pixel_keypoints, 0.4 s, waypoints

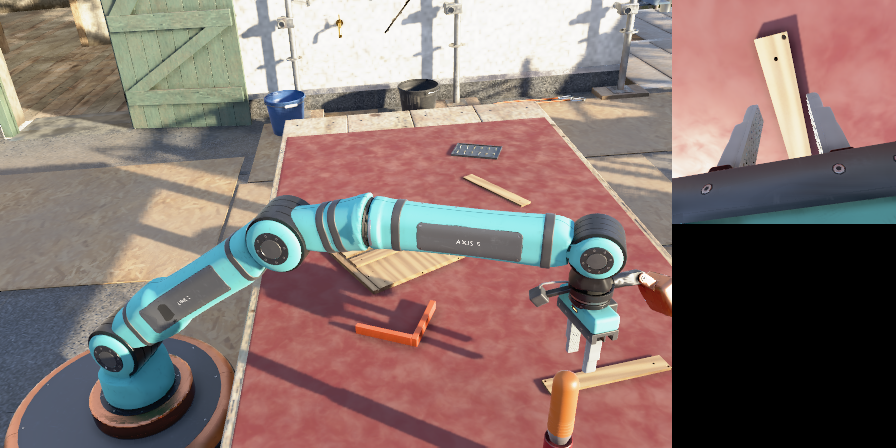R 428 230 1083, 8 87 48, -20 -46 86, 44. Base. Camera 832, -8 -87 -49

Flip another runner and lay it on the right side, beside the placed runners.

R753645528755743527735707525 B500500500
